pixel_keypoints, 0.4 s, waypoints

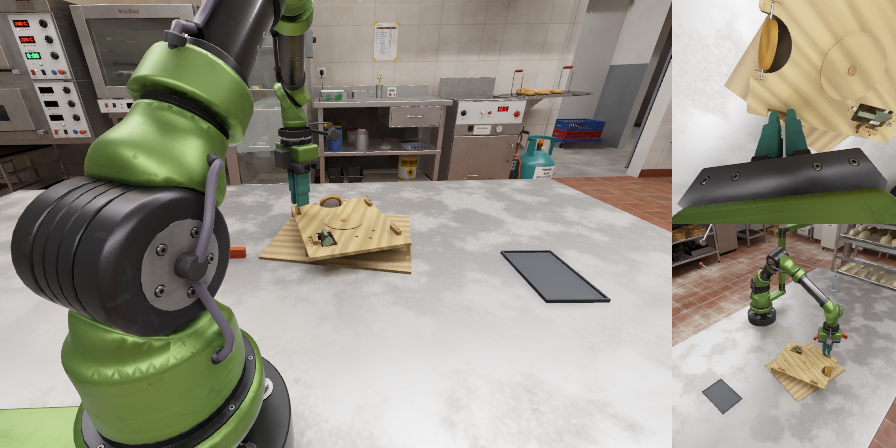R -80 -56 693, 2 90 43, 64 32 -70, 11. Camera 314, -1 -90 -43

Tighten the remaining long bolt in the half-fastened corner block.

R460382501
